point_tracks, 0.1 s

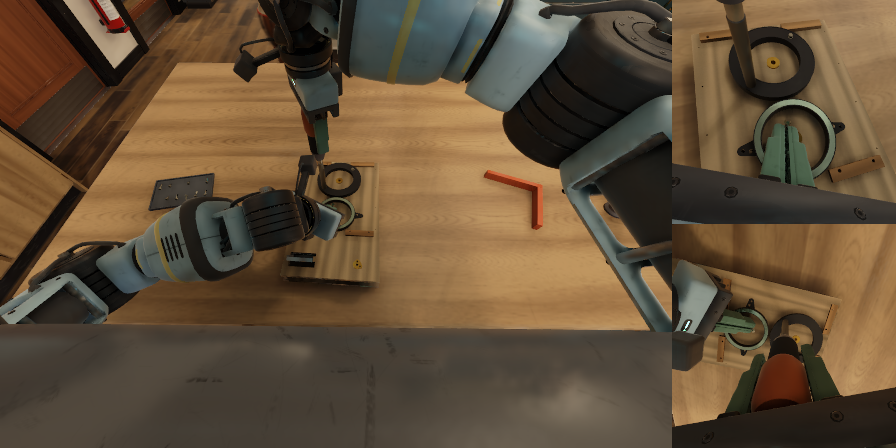R -32 -157 432, 5 51 86, -36 -79 49, 37. L -15 -29 513, 33 -11 94, 87 43 -25, 2. Base. Camera 479, 0 -52 -86
0: (307.5, 67.1, 0.329)
1: (322.6, 147.4, 0.418)
2: (312.5, 128.1, 0.447)
10: (303.0, 214.3, 0.401)
11: (332.6, 211.9, 0.511)
12: (324.0, 207.8, 0.516)
base: (0.000, 0.000, 0.000)

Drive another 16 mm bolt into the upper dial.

0: (307.1, 72.4, 0.326)
1: (319.7, 143.6, 0.427)
2: (316.1, 136.4, 0.437)
10: (304.5, 217.6, 0.414)
11: (332.0, 216.4, 0.525)
12: (324.3, 212.7, 0.530)
